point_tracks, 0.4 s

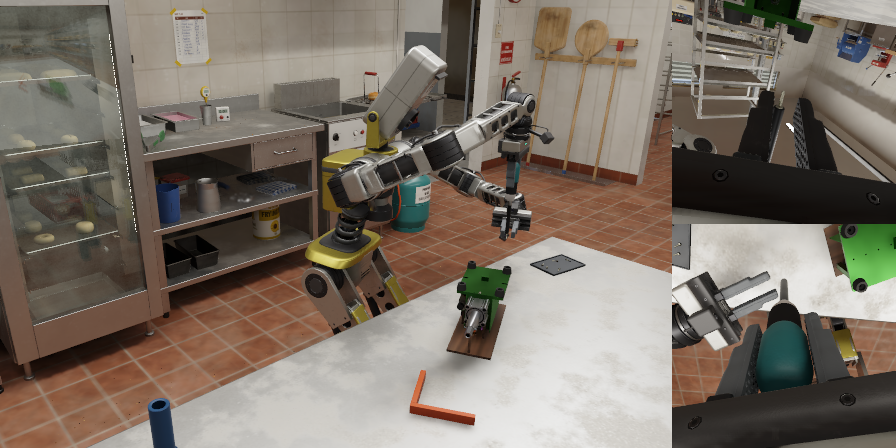R 485 -118 1616, 1 94 35, -52 30 -80, 35. L 497 25 1698, -35 42 -83, 94 13 -33, 18. Base. Camera 798, -1 -94 -35
0: (516.0, 136.8, 1.574)
1: (514.3, 177.6, 1.638)
2: (508.8, 182.4, 1.594)
10: (511.4, 214.6, 1.798)
11: (513.9, 232.6, 1.692)
12: (500.3, 230.8, 1.705)
base: (0.000, 0.000, 0.000)

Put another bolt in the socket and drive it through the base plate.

0: (514.0, 139.6, 1.543)
1: (512.1, 181.5, 1.603)
2: (506.9, 185.6, 1.568)
10: (520.1, 201.8, 1.840)
11: (522.5, 229.2, 1.755)
12: (509.9, 225.3, 1.760)
